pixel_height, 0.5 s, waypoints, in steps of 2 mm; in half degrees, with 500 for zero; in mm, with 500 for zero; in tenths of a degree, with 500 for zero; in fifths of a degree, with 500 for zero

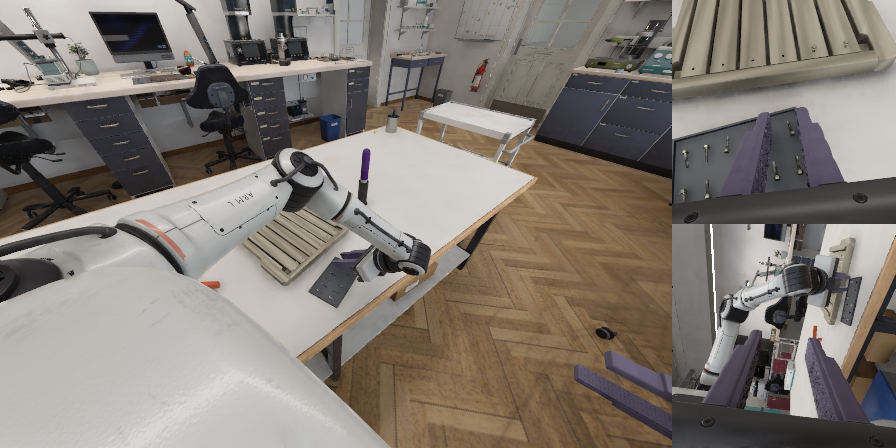R 364 355 91, -78 0 62, 0 100 0, 46. L 16 543 436, -59 64 49, 64 0 77, 26. Base. Head 38 42. Camera 1334, 0 67 74, 100 0 0

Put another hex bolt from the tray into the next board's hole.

L340260392500501500498 B500500500 E501500
